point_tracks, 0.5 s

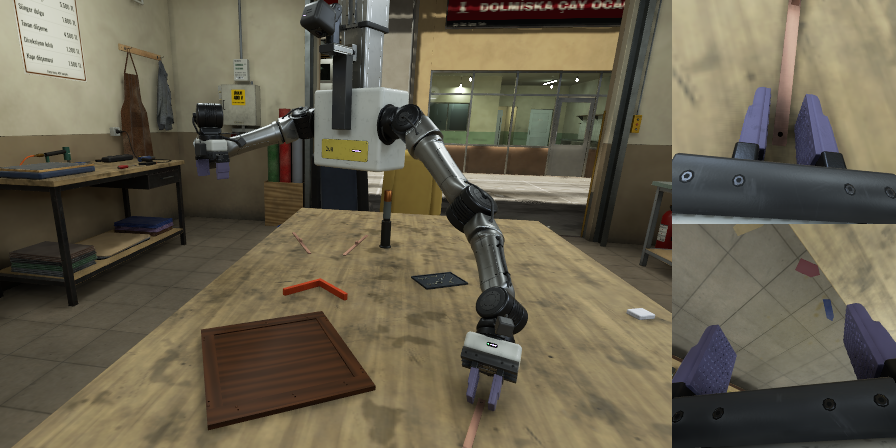R -383 -157 1201, -2 97 25, 77 18 -61, 94. L 253 300 669, -42 75 -52, -86 -15 49, 24. Base. Camera 1235, 2 -97 -25
0: (209.7, 132.9, 1.170)
1: (201.8, 170.7, 1.236)
2: (222.8, 174.3, 1.166)
10: (494.9, 334.1, 0.731)
11: (467.6, 391.3, 0.680)
12: (494.4, 400.7, 0.658)
base: (0.000, 0.000, 0.000)

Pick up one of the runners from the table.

10: (493.7, 334.4, 0.732)
11: (469.2, 392.7, 0.678)
12: (491.1, 400.2, 0.661)
